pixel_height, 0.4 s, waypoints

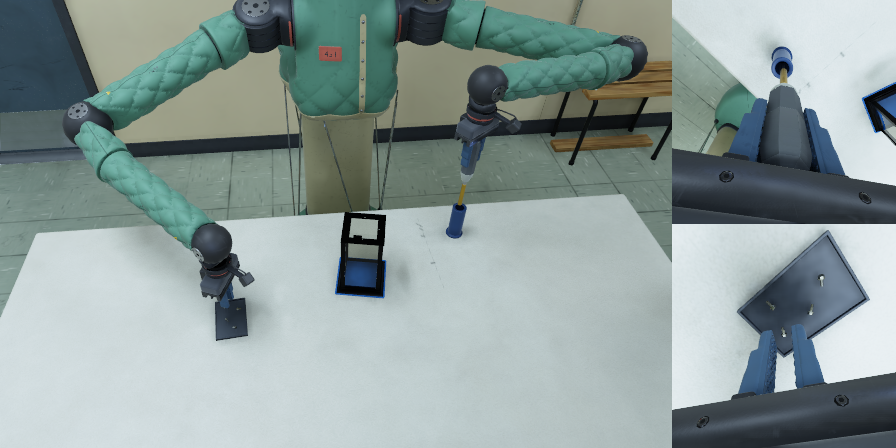R -279 1062 772, 0 100 0, -29 0 -96, 16. L 338 838 1044, 0 100 -2, -76 -1 -65, 32. Base. Camera 1114, 0 72 70, 100 1 0

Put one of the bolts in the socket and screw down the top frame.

R226298049500504500500 L456144334494489512486 B500500500
